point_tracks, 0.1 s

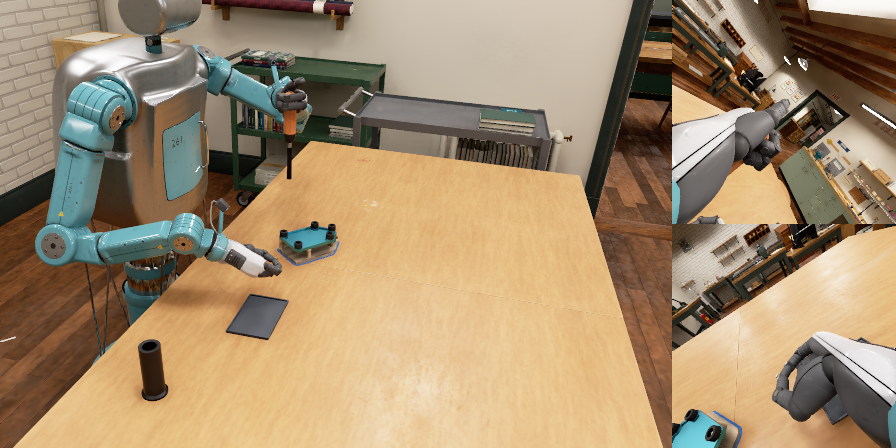R -141 88 1354, 54 9 84, 64 60 -48, 0, tips 18 41 106, 19 53 108, 7 45 62. L -139 -264 1264, -49 29 -82, -87 -25 43, 0, tips 64 -96 80, 22 -37 61, 5 -35 58. Base. Camera 783, 4 -89 -45
0: (239.9, 259.1, 1.253)
1: (272.2, 258.2, 1.359)
2: (277.2, 263.6, 1.349)
3: (0.018, 0.041, 0.106)
4: (0.019, 0.053, 0.108)
5: (0.007, 0.045, 0.062)
10: (301.1, 95.8, 1.362)
11: (267.5, 101.1, 1.268)
12: (275.0, 102.6, 1.260)
13: (0.064, -0.096, 0.080)
14: (0.022, -0.037, 0.061)
15: (0.005, -0.035, 0.058)
base: (0.000, 0.000, 0.000)

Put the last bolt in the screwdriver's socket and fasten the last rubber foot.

0: (243.1, 262.4, 1.258)
1: (273.3, 253.9, 1.365)
2: (279.3, 258.8, 1.357)
3: (0.018, 0.045, 0.103)
4: (0.019, 0.049, 0.105)
10: (301.0, 95.4, 1.362)
11: (267.4, 100.9, 1.268)
12: (274.9, 102.4, 1.259)
14: (0.022, -0.040, 0.059)
15: (0.005, -0.039, 0.054)
